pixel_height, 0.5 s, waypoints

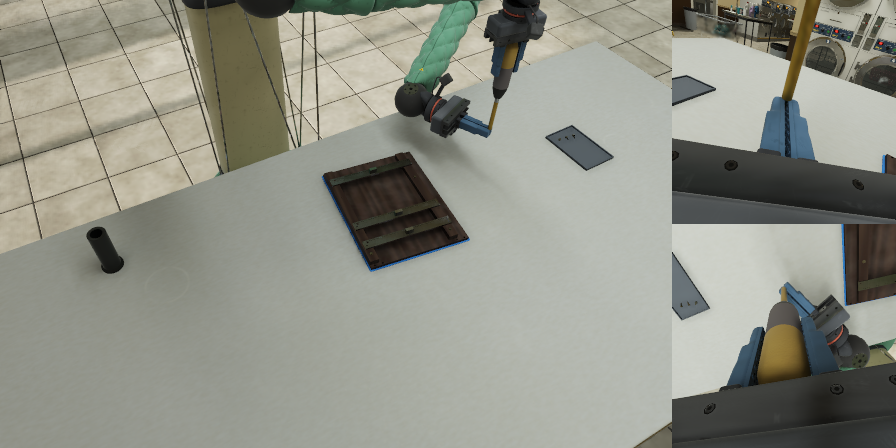R 357 675 1020, 1 100 0, -94 1 -35, 35. L 351 853 1024, 80 0 -60, -60 0 -80, 2. Base. Camera 966, -1 76 65, 100 1 0

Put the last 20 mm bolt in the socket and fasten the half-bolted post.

R504066291501500501490 L485130113500500500511 B500500500
